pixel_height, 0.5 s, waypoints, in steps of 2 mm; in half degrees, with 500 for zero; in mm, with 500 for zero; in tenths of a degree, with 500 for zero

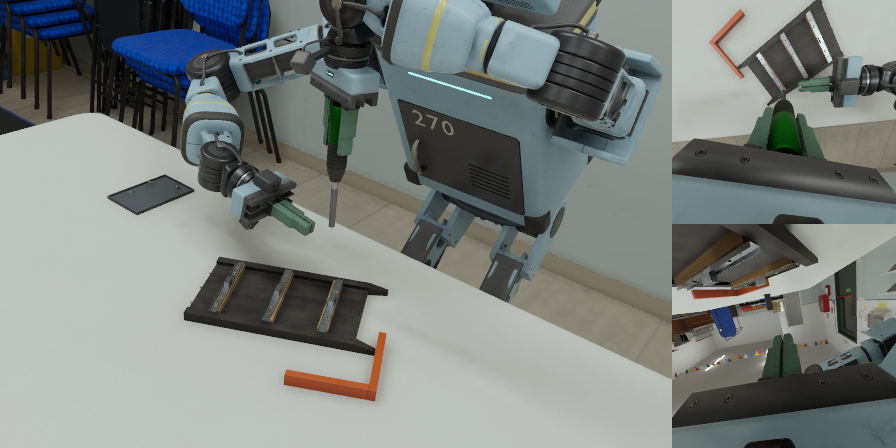R -5 582 995, 77 17 -61, 61 3 79, 2. L 35 415 964, -1 100 -1, -52 0 85, 31. Base. Camera 1461, 4 50 87, 100 -8 0

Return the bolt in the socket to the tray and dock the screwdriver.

R255201439498479571498 L337140524500500500469 B500500500
